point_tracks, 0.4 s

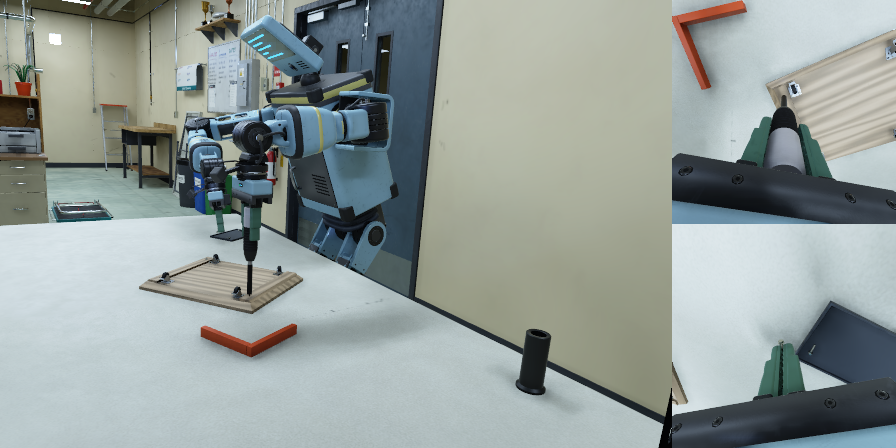R -388 16 1650, 15 99 -4, -16 7 98, 2. L -187 20 1073, -5 98 21, -55 -20 81, 31. Base. Camera 419, 6 -98 -20
0: (215.1, 192.8, 1.655)
1: (219.9, 227.6, 1.639)
2: (220.3, 228.0, 1.661)
10: (250.7, 177.6, 1.048)
11: (245.1, 229.6, 1.093)
12: (254.6, 234.6, 1.052)
base: (0.000, 0.000, 0.000)

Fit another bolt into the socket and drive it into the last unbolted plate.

0: (210.0, 195.0, 1.641)
1: (220.4, 226.9, 1.606)
2: (218.1, 229.2, 1.622)
10: (250.7, 181.9, 1.049)
11: (248.0, 235.2, 1.082)
12: (251.7, 237.3, 1.065)
